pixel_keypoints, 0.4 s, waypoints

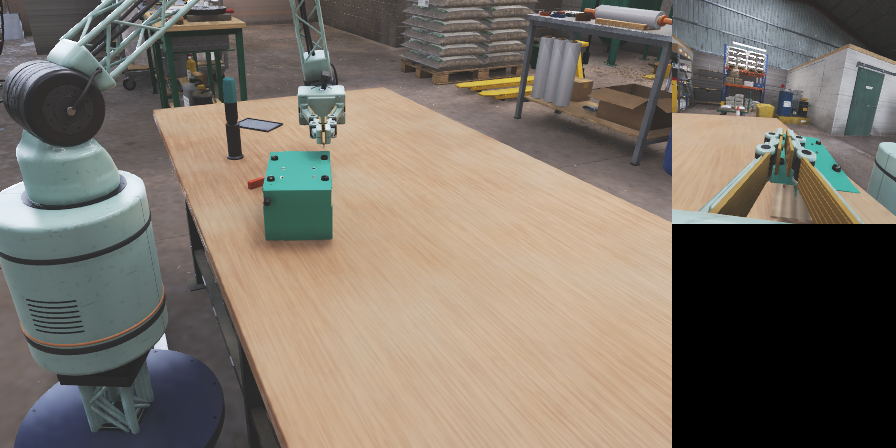R -28 -201 1174, 4 51 -86, -100 3 -3, 5. Base. Camera 538, 0 -89 -46

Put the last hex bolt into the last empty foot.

R485343503494369503480369503 B501500500
